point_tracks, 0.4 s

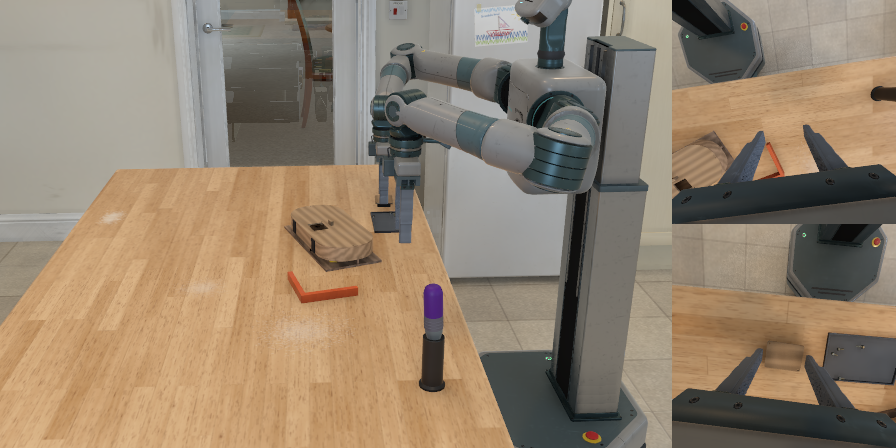R 139 -86 2351, 1 93 36, -2 36 -93, 78. L 140 12 1677, 0 93 36, 3 36 -93, 70. Base. Camera 1562, -1 -93 -36
0: (382.9, 154.3, 2.307)
1: (381.8, 188.4, 2.396)
2: (382.8, 199.3, 2.305)
10: (403.8, 174.2, 1.634)
11: (404.4, 237.1, 1.635)
12: (399.6, 221.2, 1.719)
base: (0.000, 0.000, 0.000)

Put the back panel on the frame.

0: (383.0, 158.4, 2.312)
1: (381.8, 192.2, 2.401)
2: (382.8, 203.2, 2.310)
10: (403.8, 174.1, 1.634)
11: (404.5, 237.0, 1.636)
12: (399.7, 221.0, 1.720)
